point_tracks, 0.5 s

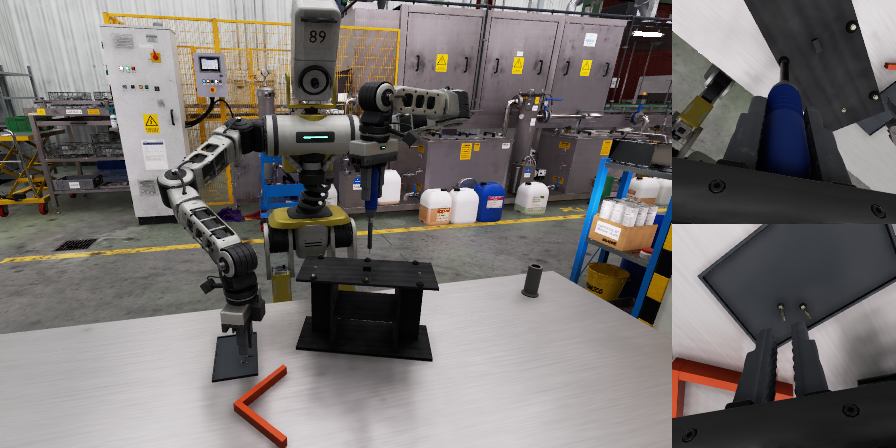R -199 268 782, -2 94 34, 13 -33 93, 14. L 82 -70 814, -2 94 35, -73 23 -64, 29. Base. Camera 570, 1 -94 -34
0: (240.7, 297.4, 0.741)
1: (241.9, 349.9, 0.766)
2: (247.5, 339.9, 0.797)
10: (373.5, 139.2, 0.771)
11: (363.5, 194.4, 0.798)
12: (377.7, 190.7, 0.829)
base: (0.000, 0.000, 0.000)

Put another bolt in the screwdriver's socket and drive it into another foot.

0: (241.8, 306.7, 0.749)
1: (243.6, 357.7, 0.776)
2: (247.7, 348.9, 0.803)
10: (371.1, 143.4, 0.778)
11: (365.5, 196.8, 0.814)
12: (371.4, 195.2, 0.827)
